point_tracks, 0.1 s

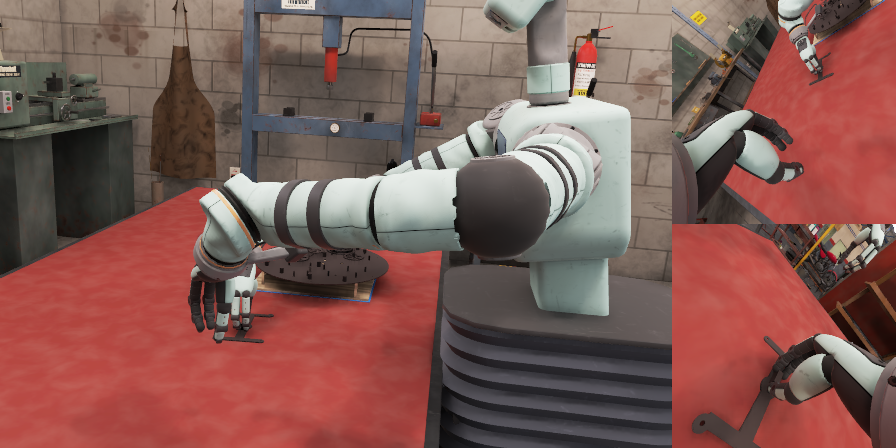R -172 183 1210, -5 97 25, -10 24 -96, 13, tips 12 25 104, 20 52 106, 5 51 105. L -162 136 844, -6 97 25, 57 24 -79, 27, tips 13 -19 104, 20 -59 105, 5 -59 105. Base. Camera 501, 5 -97 -25
0: (244.0, 259.9, 1.180)
1: (244.9, 317.6, 1.226)
2: (240.6, 324.6, 1.194)
3: (0.012, 0.025, 0.104)
4: (0.020, 0.052, 0.106)
5: (0.005, 0.051, 0.105)
10: (211.7, 238.6, 0.814)
11: (218.6, 333.6, 0.826)
12: (203.5, 320.5, 0.863)
13: (0.013, -0.019, 0.104)
14: (0.020, -0.059, 0.105)
15: (0.005, -0.059, 0.105)
base: (0.000, 0.000, 0.000)

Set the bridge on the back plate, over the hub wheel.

0: (244.0, 259.9, 1.180)
1: (244.7, 318.0, 1.224)
2: (240.8, 324.3, 1.195)
3: (0.013, 0.028, 0.104)
4: (0.020, 0.050, 0.105)
5: (0.005, 0.050, 0.104)
10: (211.6, 238.6, 0.814)
11: (218.6, 333.6, 0.826)
12: (203.4, 320.5, 0.863)
13: (0.013, -0.019, 0.105)
15: (0.005, -0.059, 0.106)
